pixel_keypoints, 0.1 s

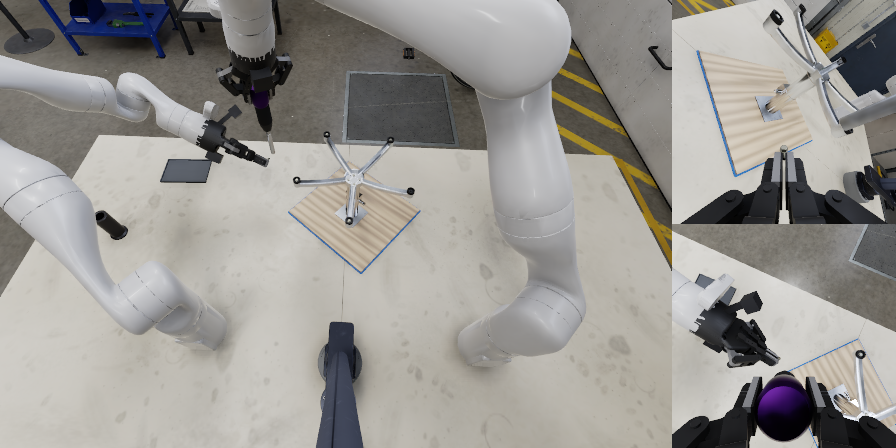R -155 -264 628, -15 17 97, 92 -32 20, 36. L -201 -168 820, 87 40 30, 21 25 -95, 2. Camera 1570, 0 -51 -86

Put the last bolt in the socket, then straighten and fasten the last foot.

R416237498410305500434296497 L380373502424403497426401487
